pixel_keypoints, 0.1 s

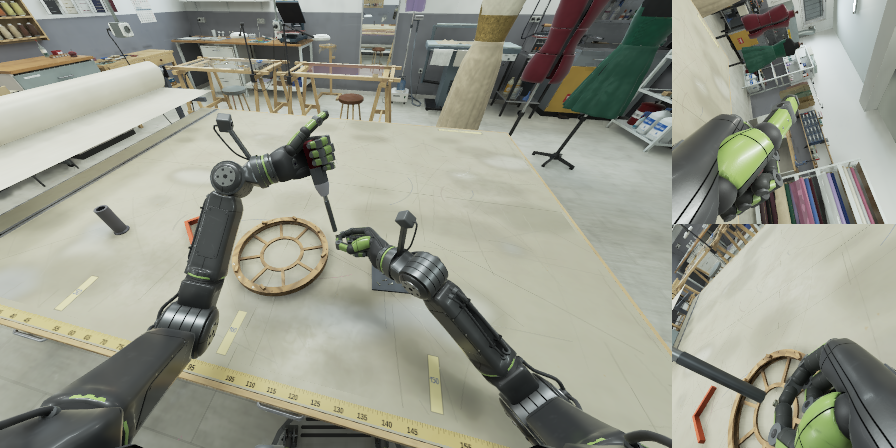R -2 38 545, -94 1 33, 30 -41 86, 0, tips 19 41 106, 19 53 107, 7 45 63, -10 43 56, -22 42 51. L 4 -153 420, 86 1 -51, -44 52 -74, 0, tips 65 -95 79, 22 -33 66, 5 -32 67, -11 -31 67, -29 -45 76. Base. Head 0 45. Camera 1365, 0 -70 -71

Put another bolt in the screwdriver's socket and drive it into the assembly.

R548520498497522498500517497t500505498i501494496m500500500r500500500l500500500 L453391499499380499503376499t499499500i500497495m500496493r500497494l500500498 B500500500
